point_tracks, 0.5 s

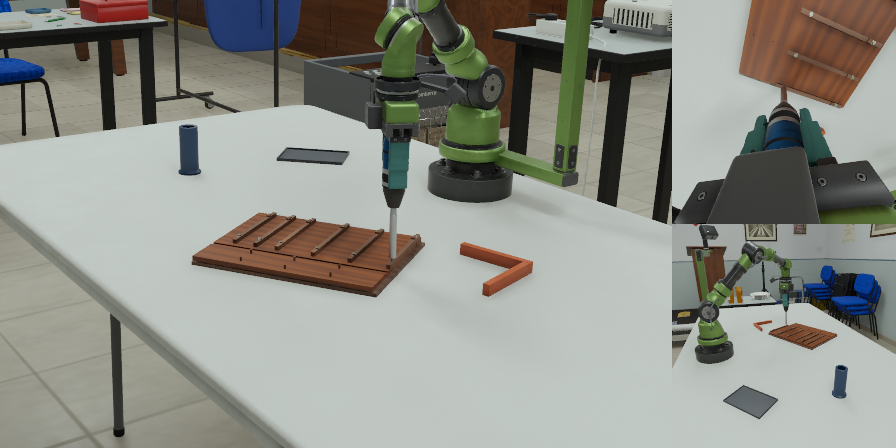R 90 -73 1522, -1 95 33, -14 -32 94, 38. Camera 598, 2 -94 -33
0: (396.1, 98.3, 1.483)
1: (397.3, 180.6, 1.495)
2: (390.1, 170.1, 1.549)

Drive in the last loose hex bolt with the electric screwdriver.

0: (396.1, 97.6, 1.483)
1: (395.1, 176.4, 1.513)
2: (392.1, 172.7, 1.531)
